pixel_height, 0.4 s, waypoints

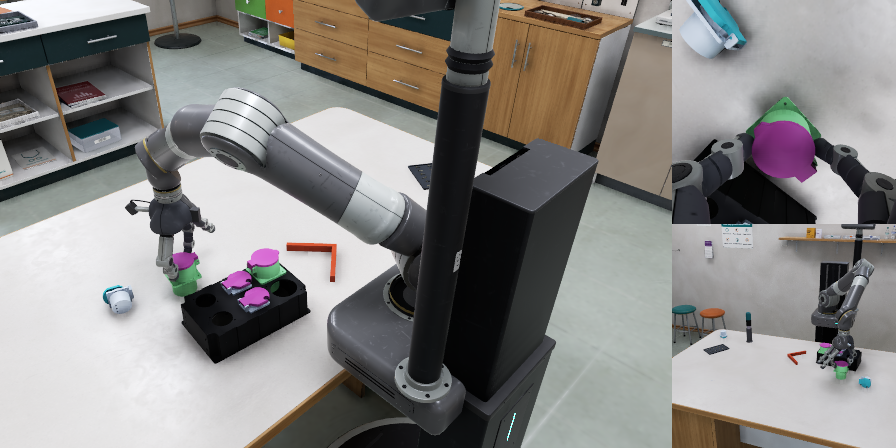R -355 829 1038, 0 100 0, 17 1 98, 59, tips 0 -43 176, 30 125 156, 0 40 178, -30 124 158. Base. Camera 915, 1 57 82, 100 -1 0

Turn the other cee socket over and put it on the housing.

R179259085500500500483t500519495i500490508m500472491r500490508 B500500500
